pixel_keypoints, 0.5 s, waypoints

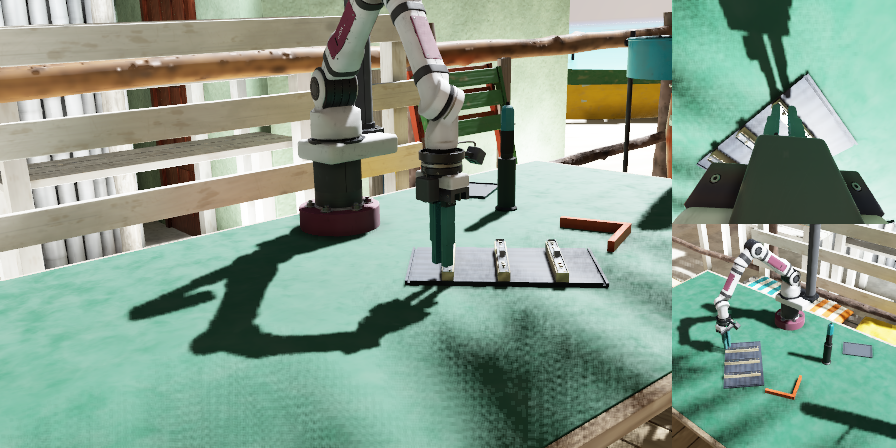R 169 53 1118, 5 96 26, -57 -19 80, 10. Camera 396, -5 -96 -26

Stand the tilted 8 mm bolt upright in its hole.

R604442501611555501598549501
